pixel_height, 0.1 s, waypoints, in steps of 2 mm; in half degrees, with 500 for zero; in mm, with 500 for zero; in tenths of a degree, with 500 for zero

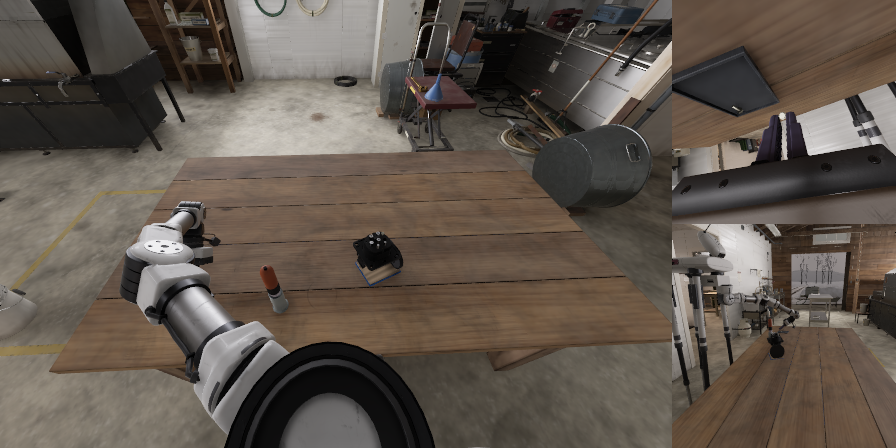R -431 659 334, -1 67 -75, 99 -10 -11, 8. Base. Camera 1472, 0 75 67, 100 0 0

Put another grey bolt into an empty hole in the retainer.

R190287407500500501492 B476437499
